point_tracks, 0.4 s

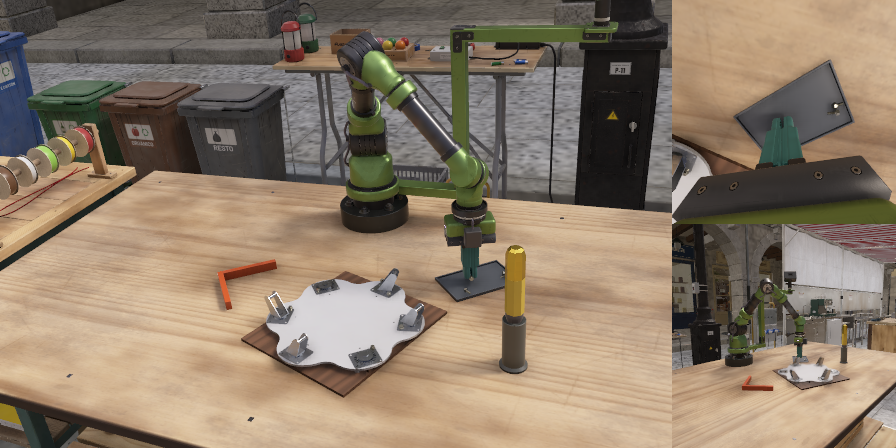R 275 95 1415, 10 88 46, 100 -9 -4, 3. Camera 783, -10 -89 -45
0: (468.5, 217.4, 1.360)
1: (463.3, 269.7, 1.416)
2: (474.6, 268.8, 1.415)

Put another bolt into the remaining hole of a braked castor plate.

0: (469.6, 220.9, 1.370)
1: (464.3, 272.1, 1.428)
2: (476.4, 272.4, 1.422)
